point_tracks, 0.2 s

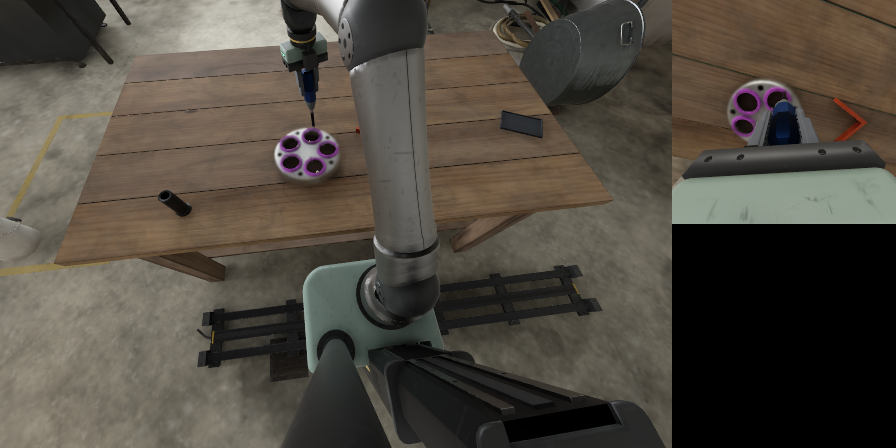R -81 -401 662, 0 41 91, 89 -42 18, 33. Base. Camera 631, 0 -40 -91
0: (302.1, 40.5, 0.552)
1: (299.5, 90.1, 0.657)
2: (315.9, 84.5, 0.667)
base: (0.000, 0.000, 0.000)

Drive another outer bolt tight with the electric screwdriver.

0: (302.7, 41.9, 0.555)
1: (301.5, 90.5, 0.661)
2: (314.8, 86.0, 0.669)
